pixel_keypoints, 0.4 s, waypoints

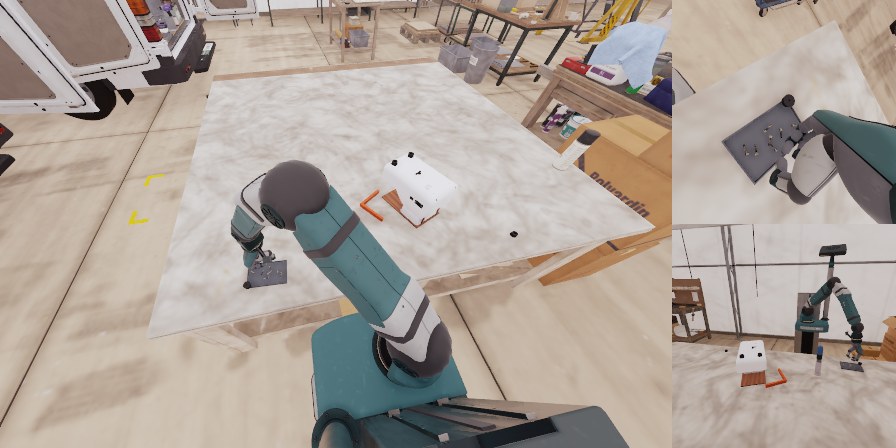R -241 137 815, 46 27 85, -82 49 29, 1, tips 18 35 106, 19 59 108, 6 43 74. Base. Camera 801, 0 -59 -80

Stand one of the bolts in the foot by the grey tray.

R406558488434551499430561496t500500500i500500500m500500499 B500500500
